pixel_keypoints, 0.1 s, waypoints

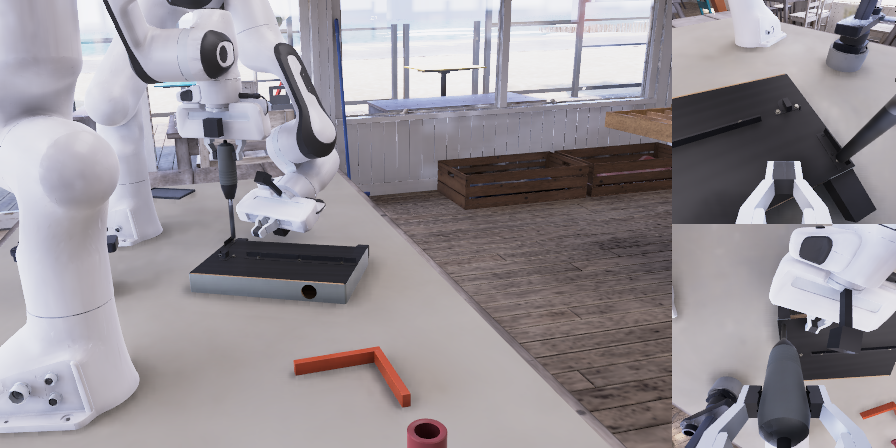R -229 -146 1293, 4 94 33, 94 8 -33, 38. L -164 15 1329, -52 63 -58, -81 -15 56, 0. Camera 486, -4 -95 -31

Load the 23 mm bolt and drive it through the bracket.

R384309500386394495394395505 L454459500419507501428510498
